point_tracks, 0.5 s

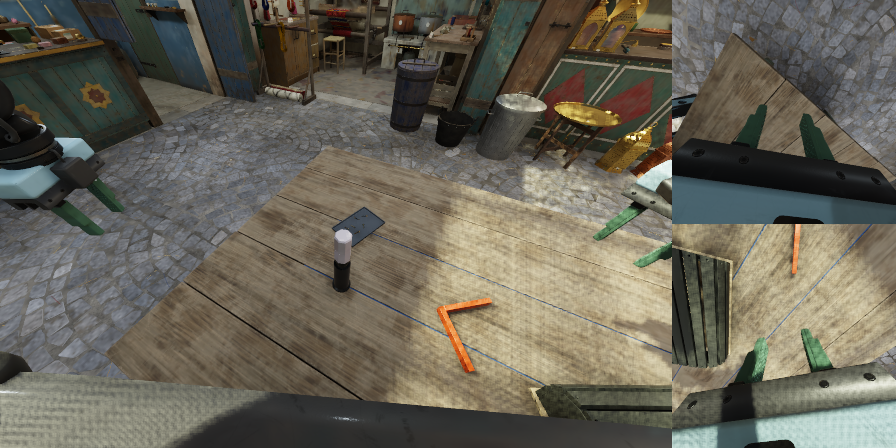R 461 35 357, 0 66 75, -43 -68 59, 46. L -414 -13 399, 0 66 76, 1 -76 66, 46. Base. Head 4 49. Camera 548, 0 -66 -75
0: (721.8, 185.7, 0.267)
1: (650.1, 260.9, 0.338)
2: (600.5, 230.4, 0.377)
10: (34.4, 156.7, 0.308)
11: (114.8, 203.0, 0.420)
12: (89.2, 230.2, 0.377)
base: (0.000, 0.000, 0.000)
head: (0.071, 0.852)

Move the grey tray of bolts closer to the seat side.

0: (721.2, 185.6, 0.267)
1: (649.7, 260.7, 0.338)
2: (600.2, 230.2, 0.377)
10: (34.9, 156.6, 0.309)
11: (115.0, 203.0, 0.421)
12: (89.5, 230.1, 0.378)
base: (0.025, 0.054, 0.000)
